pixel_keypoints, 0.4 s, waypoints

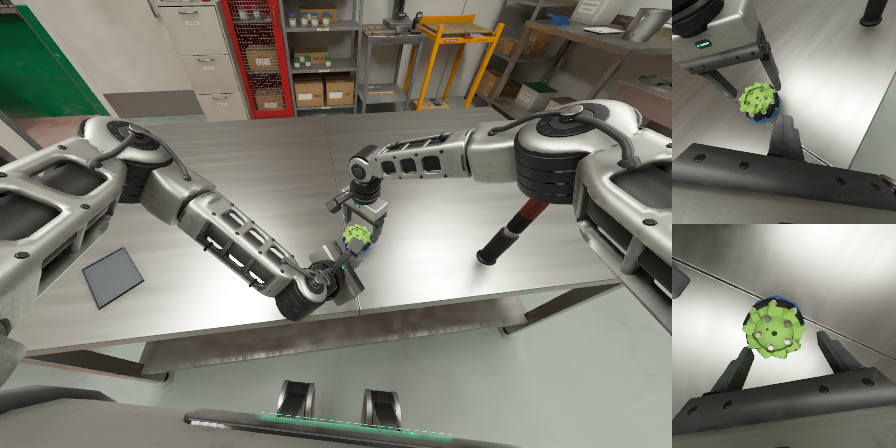R 69 11 617, 2 64 77, -70 -54 47, 88. L 47 84 520, 47 -11 87, 52 83 -18, 0. Base. Head 5 50. Camera 516, 0 -64 -77

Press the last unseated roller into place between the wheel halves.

R527461498537524502511494495 L494575501521557501517546501 B500500500
